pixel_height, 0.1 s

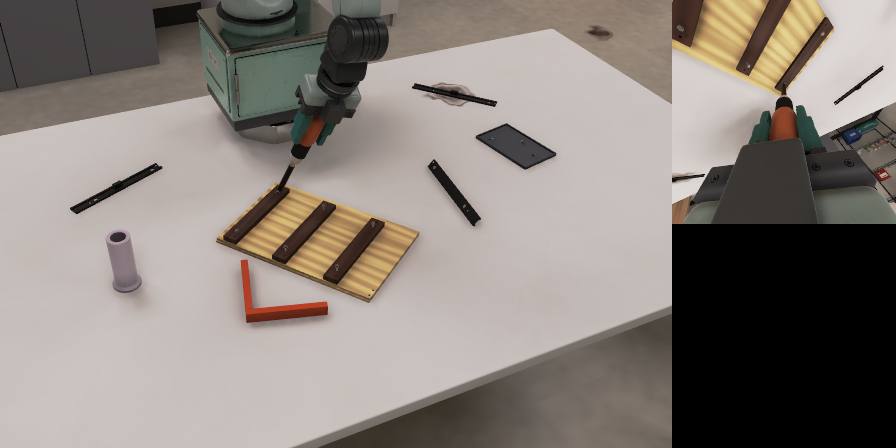R -32 711 1136, -35 92 20, -90 -27 -34, 35. Camera 884, 1 63 78, 100 -2 0

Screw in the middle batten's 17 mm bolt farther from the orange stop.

R309131178500500499465
